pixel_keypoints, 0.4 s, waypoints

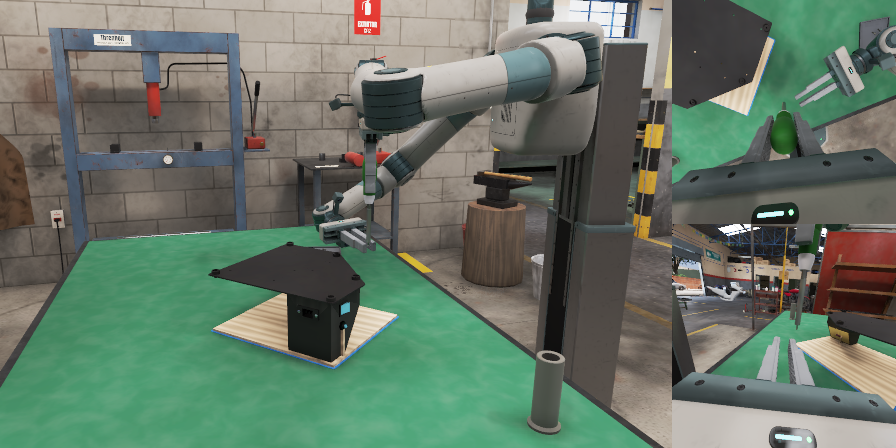R 82 58 1383, 44 28 -85, -90 16 -41, 16. L 81 -91 1290, 0 97 24, -1 -24 97, 36. Base. Camera 486, 0 -97 -24

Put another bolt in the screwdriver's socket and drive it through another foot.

R521458548545489561534497567 L509353495509426490507430498 B500500500
